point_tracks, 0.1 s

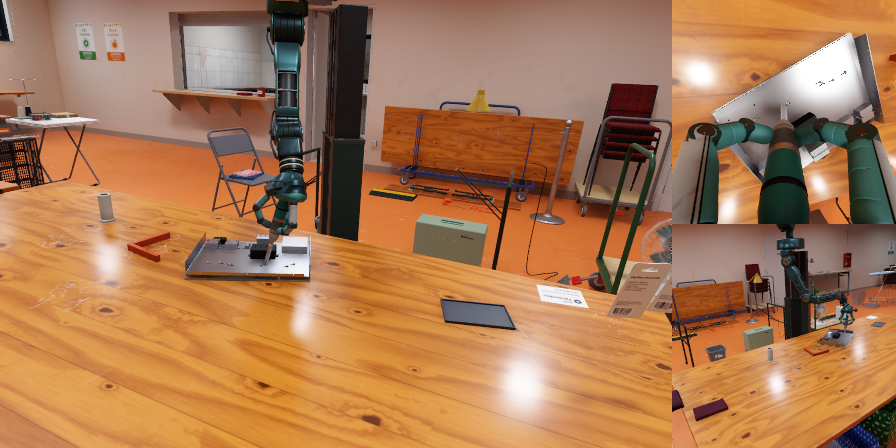R -154 16 1065, -32 90 30, -54 -43 72, 24, tips 0 -21 136, 18 10 136, -16 9 136. Base. Camera 494, 5 -94 -34
0: (288.1, 185.9, 1.029)
1: (278.4, 233.3, 1.050)
2: (270.8, 225.6, 1.081)
3: (0.000, -0.021, 0.136)
4: (0.018, 0.010, 0.136)
5: (-0.016, 0.009, 0.136)
base: (0.000, 0.000, 0.000)

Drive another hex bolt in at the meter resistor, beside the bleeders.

0: (287.0, 184.7, 1.028)
1: (276.0, 230.9, 1.054)
2: (271.0, 225.9, 1.074)
3: (0.000, -0.007, 0.127)
4: (-0.001, -0.004, 0.119)
5: (0.001, -0.004, 0.120)
